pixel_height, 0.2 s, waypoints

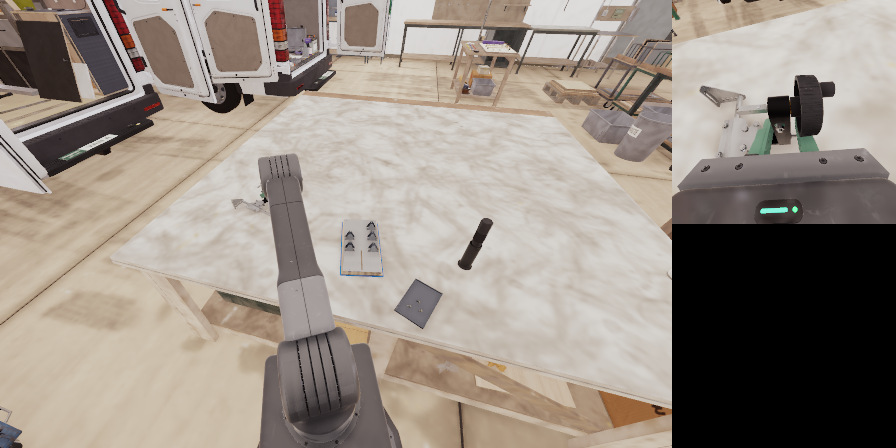R -322 696 952, -65 61 45, 56 -1 83, 31. Base. Camera 736, 0 68 73, 100 0 0

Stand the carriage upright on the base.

R265192039500500500469 B500500500
